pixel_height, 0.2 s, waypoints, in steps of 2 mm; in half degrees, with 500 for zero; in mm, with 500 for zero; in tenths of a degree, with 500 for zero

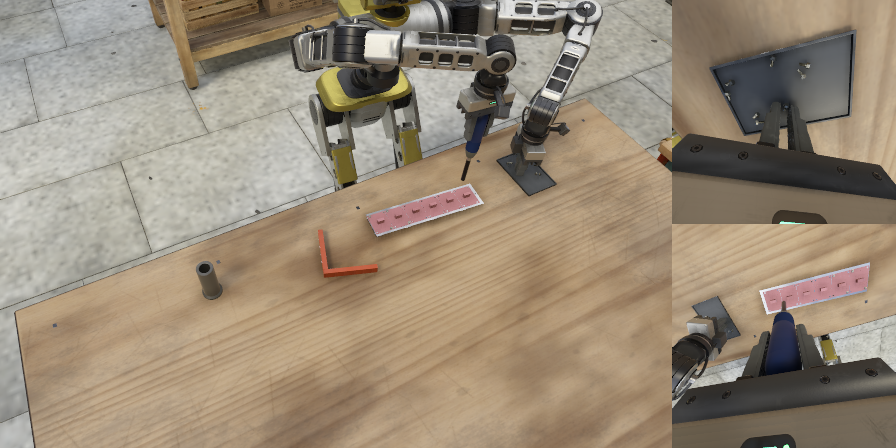R 326 852 903, 0 100 0, -94 0 -35, 32. L 517 1099 1019, 0 100 0, 0 0 -100, 11. Base. Camera 1876, 0 80 60, 100 0 0

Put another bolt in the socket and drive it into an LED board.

R475131513500500500468 L517168388500501500500 B500500501
